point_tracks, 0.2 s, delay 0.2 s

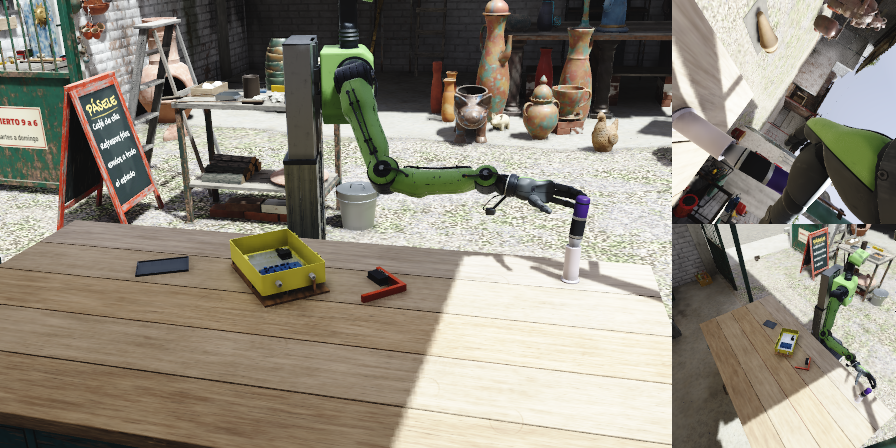R 597 -42 1801, 48 41 -78, 87 -13 47, 96, tips 15 -12 123, 21 105 124, 4 106 125, -13 107 122. Base. Camera 1590, -3 -93 -37
0: (531.3, 189.8, 1.894)
1: (547.2, 209.7, 1.774)
2: (579.1, 204.4, 1.828)
3: (0.015, -0.012, 0.123)
4: (0.021, 0.105, 0.124)
5: (0.004, 0.106, 0.125)
6: (-0.013, 0.107, 0.122)
base: (0.000, 0.000, 0.000)

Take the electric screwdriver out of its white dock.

0: (531.2, 194.5, 1.900)
1: (546.3, 214.3, 1.779)
2: (578.8, 208.7, 1.832)
